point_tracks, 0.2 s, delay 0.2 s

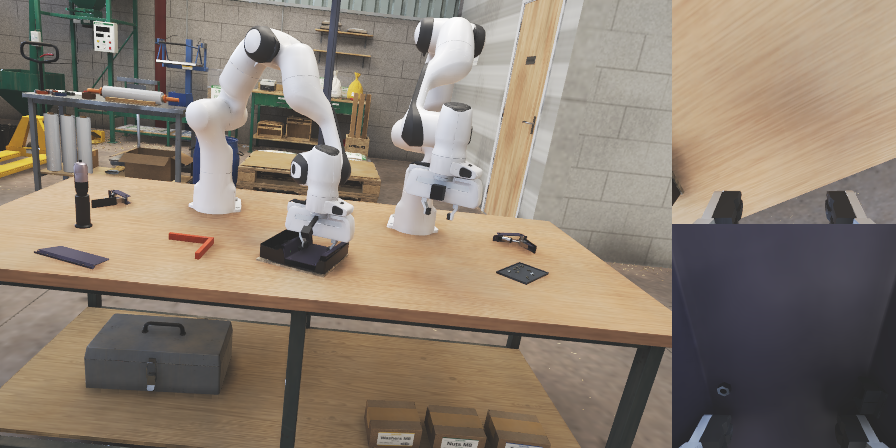R -53 64 1426, -11 95 28, -93 -19 30, 62. L 276 -30 1328, -11 95 30, 86 24 -46, 50. Camera 527, 10 -95 -30
0: (320.7, 205.1, 1.393)
1: (329.9, 248.3, 1.414)
2: (303.5, 242.4, 1.439)
10: (445.7, 167.7, 1.293)
11: (450.6, 214.7, 1.313)
12: (425.6, 208.7, 1.344)

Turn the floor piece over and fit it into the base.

0: (321.0, 203.3, 1.397)
1: (330.9, 247.5, 1.410)
2: (300.9, 240.4, 1.439)
10: (445.7, 167.7, 1.293)
11: (450.6, 214.7, 1.312)
12: (425.7, 208.7, 1.344)
